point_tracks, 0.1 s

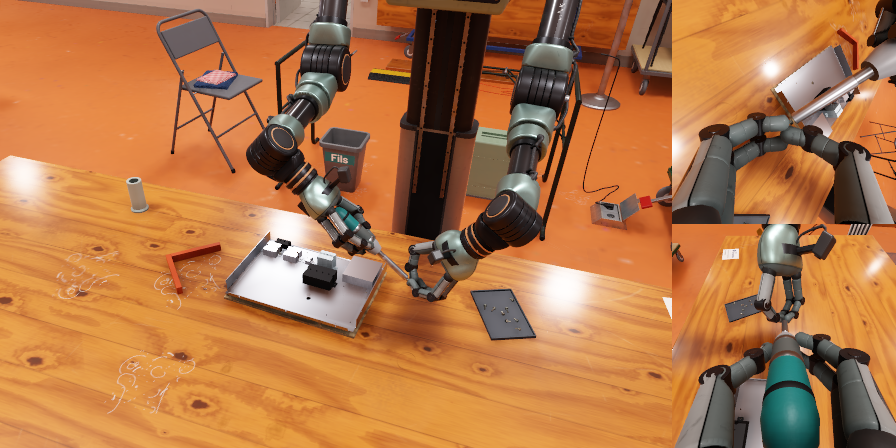R 54 29 990, 71 68 17, -29 51 -81, 19, tips 0 -18 145, 12 19 146, -12 16 146. L 141 111 1014, -62 51 60, -36 -86 36, 0, tips 0 5 129, 12 -3 130, -12 -3 130. Base. Camera 827, 2 -82 -57
0: (317.3, 193.9, 0.970)
1: (366.9, 233.4, 1.005)
2: (361.6, 244.7, 0.974)
3: (0.000, -0.018, 0.145)
4: (0.012, 0.019, 0.146)
5: (-0.012, 0.016, 0.146)
10: (458.2, 251.6, 0.942)
11: (407.9, 277.1, 1.017)
12: (412.2, 286.7, 1.010)
13: (0.000, 0.005, 0.129)
14: (0.012, -0.003, 0.130)
15: (-0.012, -0.003, 0.130)
base: (0.000, 0.000, 0.000)

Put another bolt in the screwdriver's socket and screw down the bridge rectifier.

0: (316.3, 190.3, 0.968)
1: (366.5, 231.2, 0.994)
2: (359.7, 240.3, 0.982)
3: (0.000, 0.006, 0.134)
4: (0.012, -0.004, 0.137)
5: (-0.012, -0.001, 0.138)
10: (458.5, 251.6, 0.942)
11: (408.2, 277.2, 1.018)
12: (412.5, 286.8, 1.010)
13: (0.000, 0.002, 0.126)
14: (0.012, -0.001, 0.129)
15: (-0.012, 0.000, 0.128)
